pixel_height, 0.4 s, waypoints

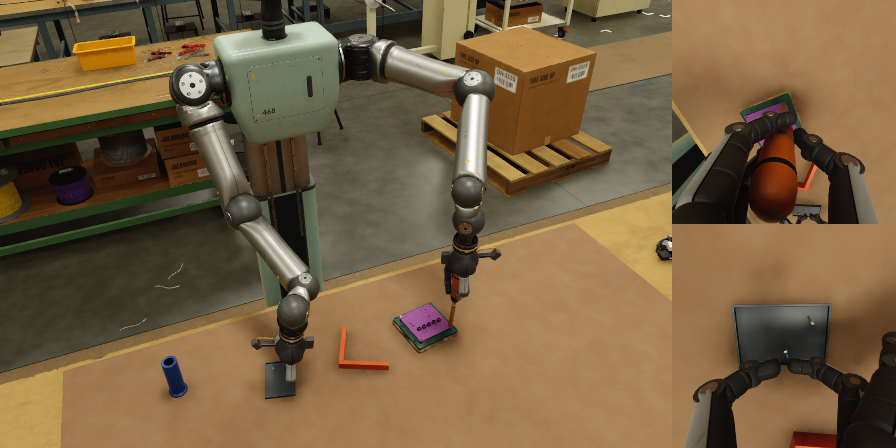R -182 1165 946, -15 99 4, -16 -6 98, 6, tips 0 -13 128, 23 102 129, 0 11 130, -23 103 129. L 269 1023 1081, -3 100 3, 3 3 -100, 24, tips 0 18 144, 23 4 141, 0 -24 147, -23 -4 146. Base. Camera 1190, -3 59 81, 100 5 0

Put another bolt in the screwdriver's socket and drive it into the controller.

R287372025500500500499t500500500i500500500m500500500r500500500 L457289165500500498485t500485495i500500500m500531486r500495501 B500500500
